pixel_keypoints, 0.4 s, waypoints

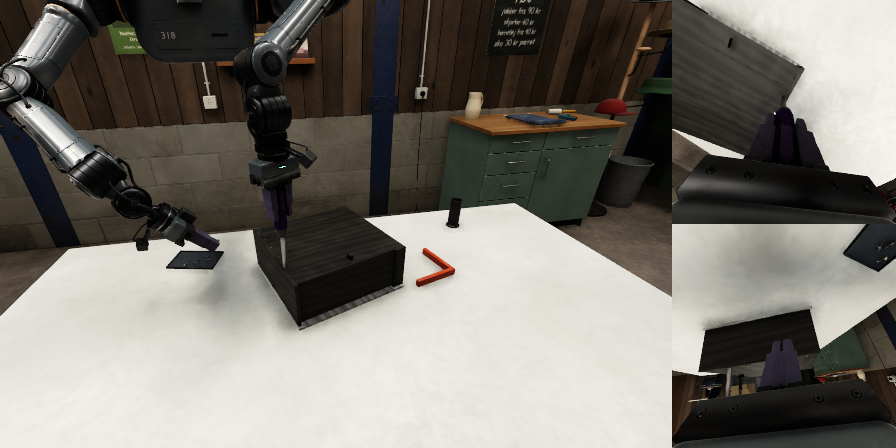R -320 53 845, 62 49 61, -46 -40 79, 2. L -124 -27 717, 2 88 47, -68 35 -64, 27. Base. Camera 581, -2 -89 -46

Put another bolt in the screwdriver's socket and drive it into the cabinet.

R333495500377531504376527497 L437398499440481510446476486
